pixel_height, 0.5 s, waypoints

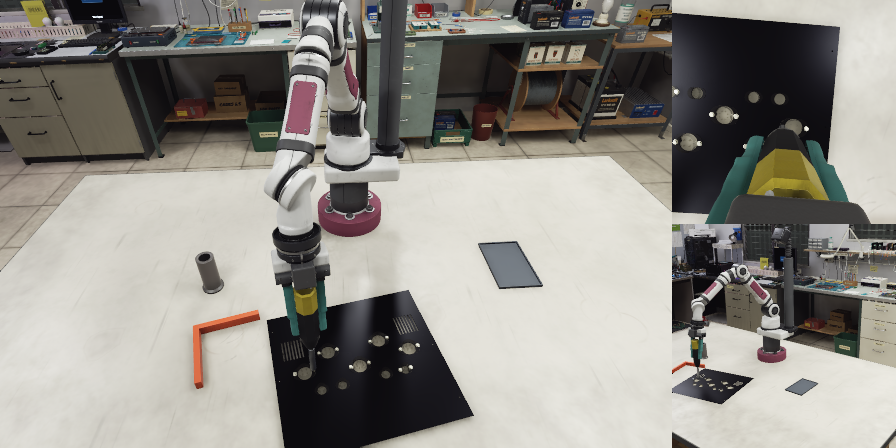R -62 532 415, 4 98 -19, -98 -1 -22, 33. Camera 675, -2 62 78, 100 3 0

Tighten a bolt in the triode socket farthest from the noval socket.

R308318157501500500467
